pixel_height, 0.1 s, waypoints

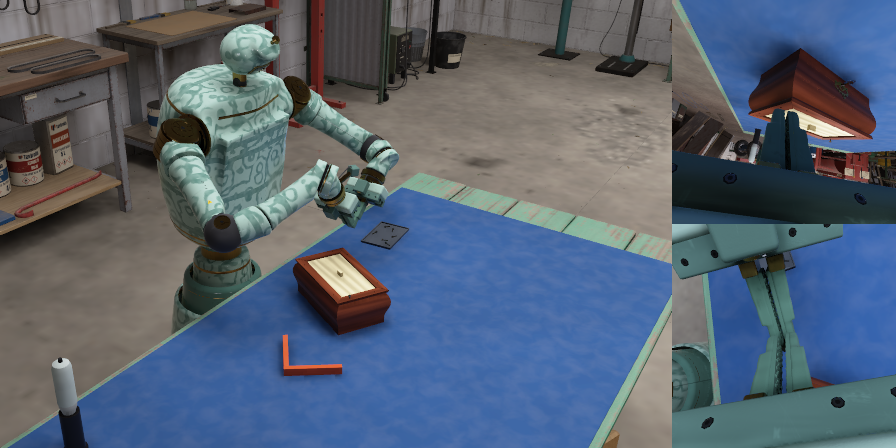R 53 927 1845, 33 81 49, 83 0 -56, 6. L 63 942 1861, -40 69 -60, 83 1 -55, 2. Base. Camera 1087, 1 45 89, 100 -2 0

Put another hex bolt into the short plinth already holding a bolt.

R347219160499500500494 L350222145500500500514 B500500500
